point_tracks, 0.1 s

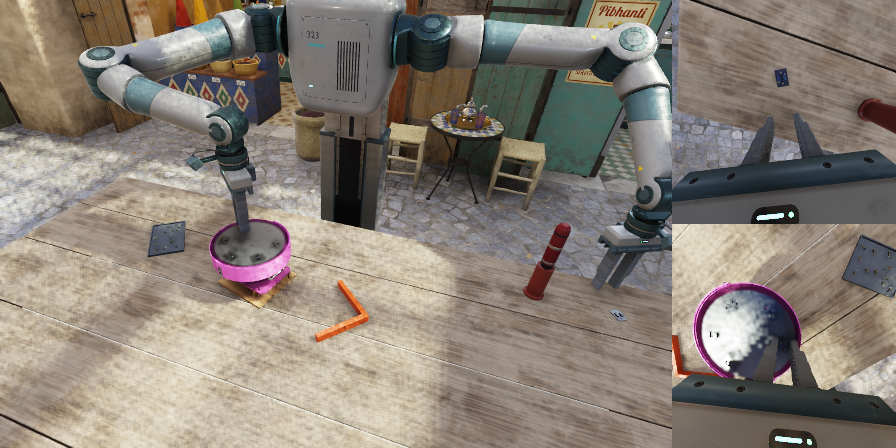R -236 -1 948, -2 81 59, -44 -54 72, 22. L 679 147 940, -3 81 59, -99 4 -10, 36. Base. Camera 698, 2 -81 -59
0: (235.3, 181.5, 0.877)
1: (244.1, 227.3, 0.933)
2: (239.7, 218.4, 0.963)
10: (628.5, 244.7, 0.869)
11: (594.8, 282.2, 0.937)
12: (615.4, 281.0, 0.943)
base: (0.000, 0.000, 0.000)

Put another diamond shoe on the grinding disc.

0: (235.3, 181.5, 0.877)
1: (243.8, 226.6, 0.935)
2: (240.1, 219.0, 0.961)
10: (629.6, 245.8, 0.867)
11: (595.7, 283.3, 0.934)
12: (616.4, 282.2, 0.940)
